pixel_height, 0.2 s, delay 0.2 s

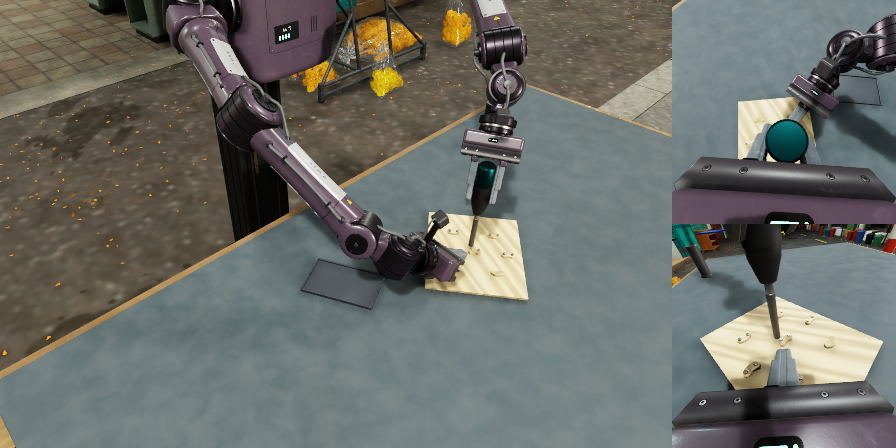R 252 750 807, 71 47 52, 60 -1 -80, 0. L 279 615 831, -20 82 -54, -94 0 35, 35. Base. Camera 772, 0 64 77, 100 1 0

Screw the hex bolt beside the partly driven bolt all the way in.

R457257014500500502500 L481193161500500500465 B500500500
